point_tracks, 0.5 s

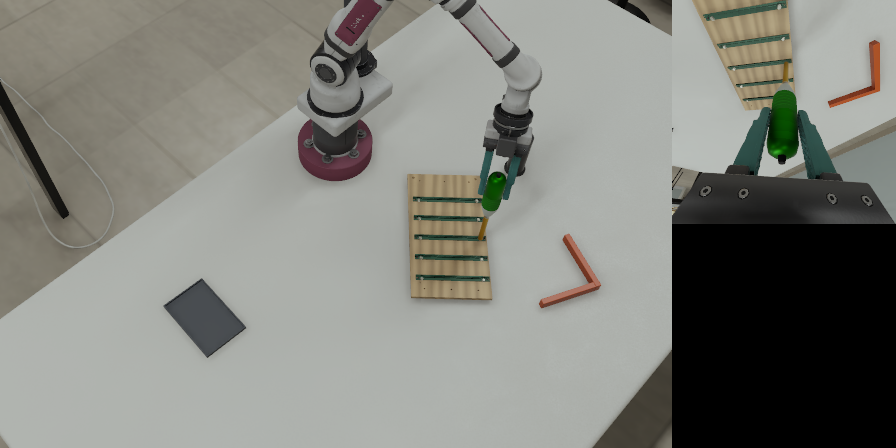R 304 -65 1428, -8 80 60, 97 20 -14, 35. Camera 1345, 0 -55 -83
0: (506.8, 134.9, 1.356)
1: (478.9, 186.4, 1.432)
2: (507.7, 192.0, 1.424)

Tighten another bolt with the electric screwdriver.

0: (506.4, 136.3, 1.360)
1: (487.7, 189.4, 1.433)
2: (498.1, 191.4, 1.430)
